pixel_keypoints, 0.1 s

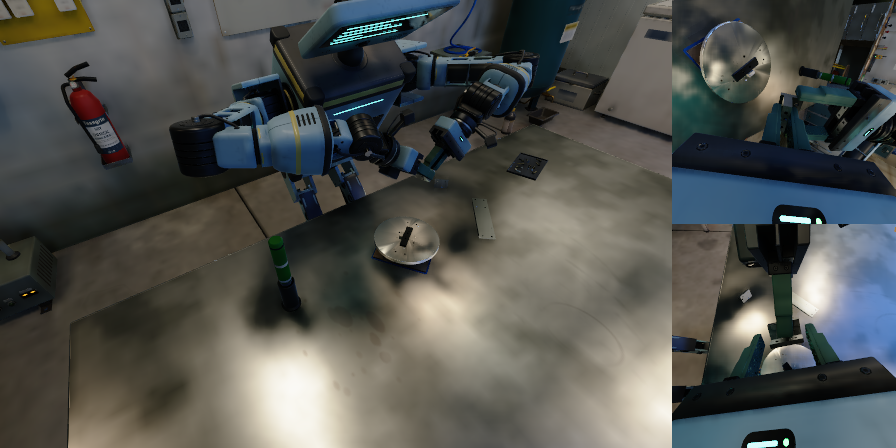R 201 -129 787, 71 22 67, 58 34 -74, 58. L 222 -131 799, -60 79 12, -62 -37 -69, 10. Base. Camera 674, -5 -73 -68

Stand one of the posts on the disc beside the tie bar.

R542386472561411477586421476 L617364478585425497589430490 B500500500
